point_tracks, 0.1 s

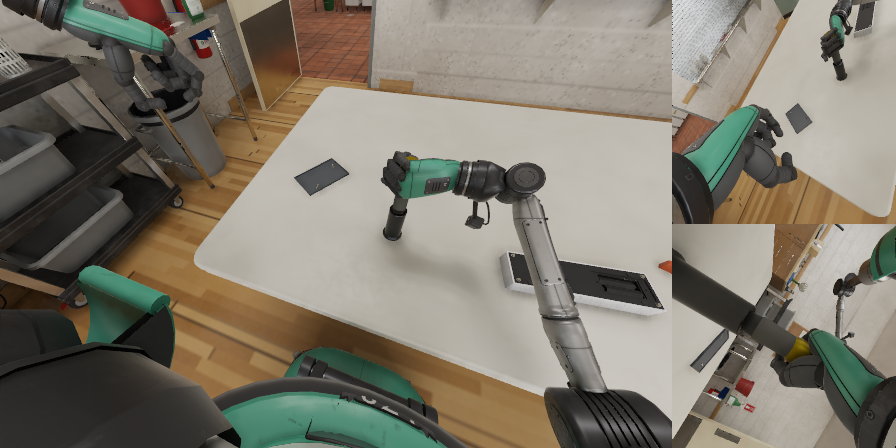R 106 -121 469, -49 -60 64, -86 45 -24, 0, tips 35 63 103, 20 36 70, 6 36 69, -10 32 63, -22 33 59. L -262 -196 374, 5 58 81, -86 44 -25, 16, tips 17 -25 106, 17 -68 108, 6 -43 74, -10 -41 66, -21 -40 59. Base. Head 20 46. Camera 493, -5 -58 -81
0: (429.0, 194.5, 0.392)
1: (389.5, 163.1, 0.471)
2: (381.8, 166.8, 0.466)
3: (0.035, 0.063, 0.103)
4: (0.020, 0.036, 0.070)
5: (0.006, 0.036, 0.069)
6: (-0.010, 0.032, 0.063)
7: (-0.022, 0.033, 0.059)
10: (117.4, 7.9, 0.277)
11: (166.9, 108.9, 0.370)
12: (189.0, 102.4, 0.379)
13: (0.017, -0.025, 0.106)
14: (0.017, -0.068, 0.108)
15: (0.006, -0.043, 0.074)
16: (-0.010, -0.041, 0.066)
17: (-0.021, -0.040, 0.059)
base: (0.000, 0.000, 0.000)
head: (0.347, 0.803)

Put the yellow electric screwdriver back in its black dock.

0: (428.8, 195.3, 0.393)
1: (389.3, 164.2, 0.473)
2: (381.7, 168.0, 0.468)
3: (0.034, 0.066, 0.102)
4: (0.022, 0.044, 0.055)
5: (0.006, 0.046, 0.057)
6: (-0.011, 0.043, 0.054)
7: (-0.022, 0.039, 0.051)
10: (117.2, 7.8, 0.276)
11: (166.7, 108.9, 0.369)
12: (188.9, 102.4, 0.378)
17: (-0.021, -0.040, 0.060)
